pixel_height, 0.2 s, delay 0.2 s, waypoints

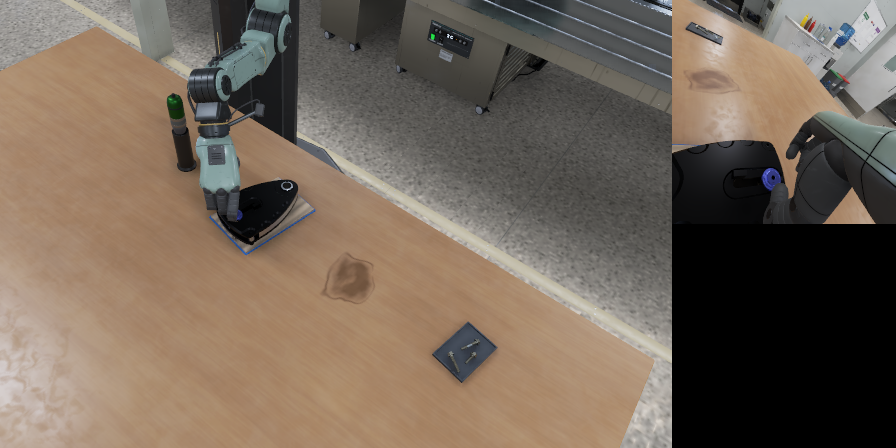R -164 921 793, 3 100 -1, 13 -1 -99, 24, tips 22 26 128, 23 87 130, 8 52 89, -14 49 79. Base. Camera 998, 6 77 63, 100 -7 0

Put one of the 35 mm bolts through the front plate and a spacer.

R231204081500500500501t500499500i500501500m500500501r500500501 B500500500
